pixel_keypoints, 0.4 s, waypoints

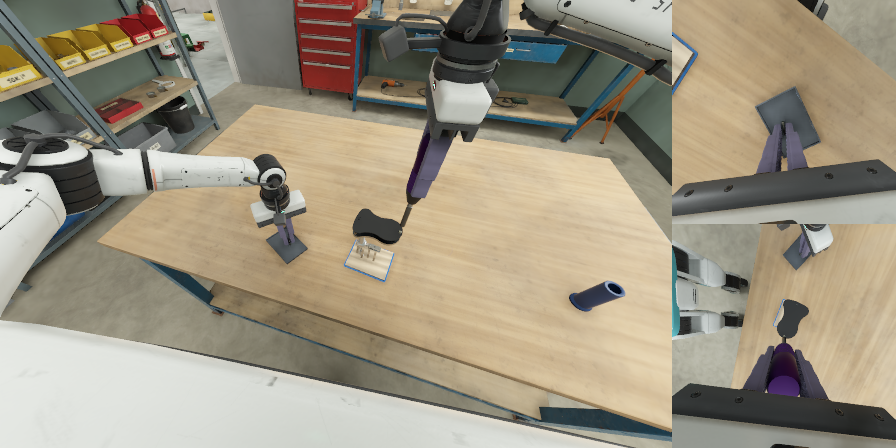R 146 -75 394, 1 61 79, 18 -78 60, 37. L -147 46 690, 0 61 79, -91 33 -26, 9. Base. Head 10 52. Camera 588, 0 -61 -79

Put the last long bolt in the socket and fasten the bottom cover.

R607332497582448505581422490 L444483501448522503454519499 B500500500 E499500
